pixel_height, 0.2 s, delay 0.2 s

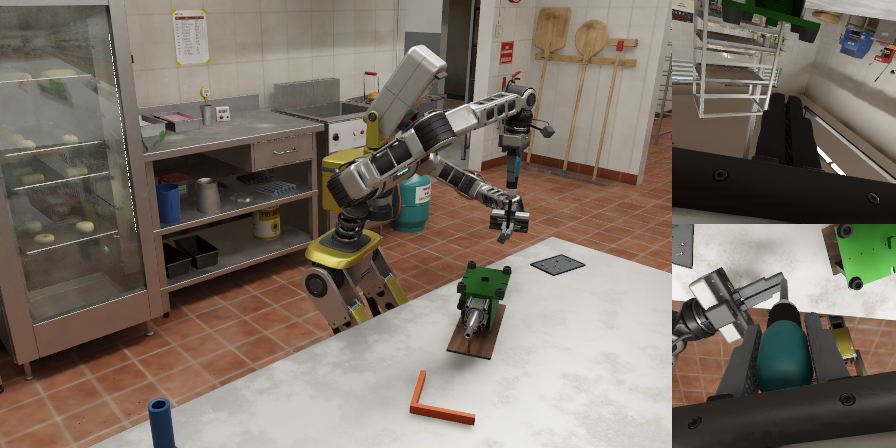R 481 448 1551, 0 100 0, -52 0 -86, 35. L 481 627 1563, -35 8 -93, 93 0 -36, 2. Base. Camera 798, 0 35 94, 100 1 0

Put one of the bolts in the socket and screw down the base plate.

R511178339500500500490 L505234171500500500501 B500500500
